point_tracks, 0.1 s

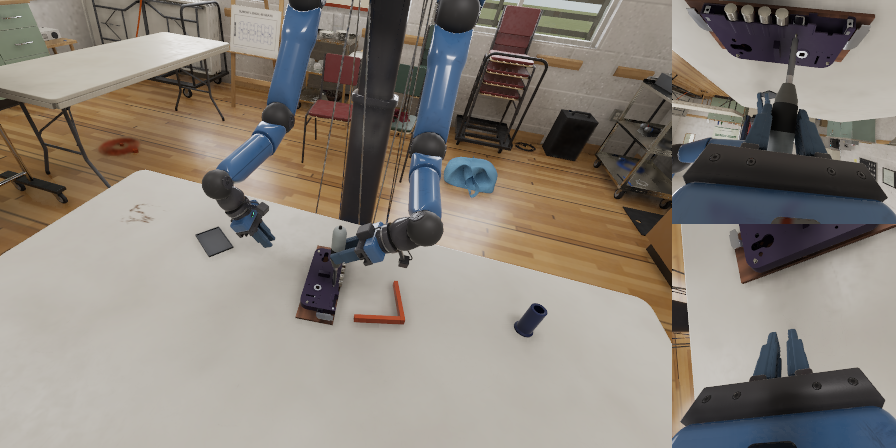R -199 48 947, 43 66 62, -21 74 -64, 14. L 10 71 803, -80 27 54, -30 59 -75, 34. Base. Camera 724, 8 -77 -64
0: (242.0, 211.7, 0.873)
1: (269.0, 235.1, 0.958)
2: (265.0, 244.1, 0.936)
10: (381.2, 239.6, 0.738)
11: (335.6, 258.8, 0.782)
12: (342.0, 244.5, 0.823)
base: (0.000, 0.000, 0.000)

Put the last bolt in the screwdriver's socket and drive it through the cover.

0: (242.1, 211.6, 0.873)
1: (269.0, 235.0, 0.958)
2: (265.0, 244.0, 0.936)
10: (381.0, 239.6, 0.739)
11: (336.0, 257.4, 0.787)
12: (341.2, 245.7, 0.820)
